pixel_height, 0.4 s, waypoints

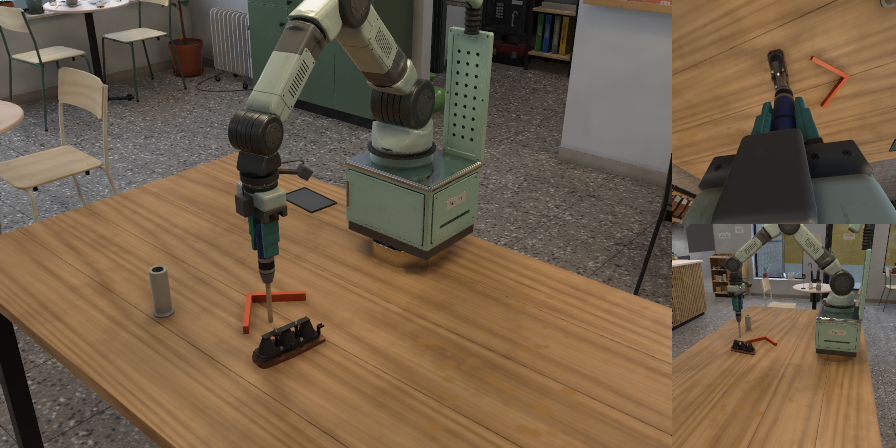R -141 643 1198, 1 100 0, -61 0 79, 31. Camera 883, -1 45 89, 100 1 0

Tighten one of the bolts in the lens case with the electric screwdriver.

R267260208500500500469
